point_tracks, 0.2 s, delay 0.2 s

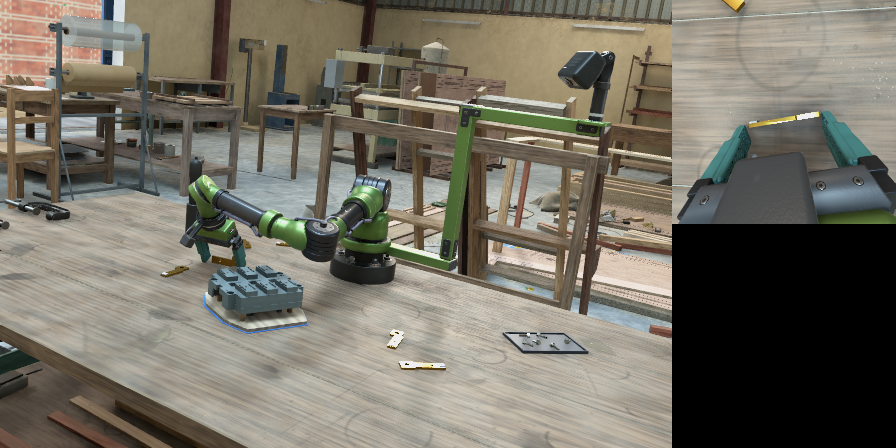R -283 90 1702, 10 76 64, 91 18 -36, 94. Camera 532, 10 -97 -23
0: (212.3, 222.5, 1.626)
1: (203.2, 254.5, 1.723)
2: (242.0, 263.7, 1.682)

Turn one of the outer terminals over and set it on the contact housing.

0: (218.2, 216.1, 1.643)
1: (204.3, 252.8, 1.725)
2: (243.1, 262.2, 1.684)
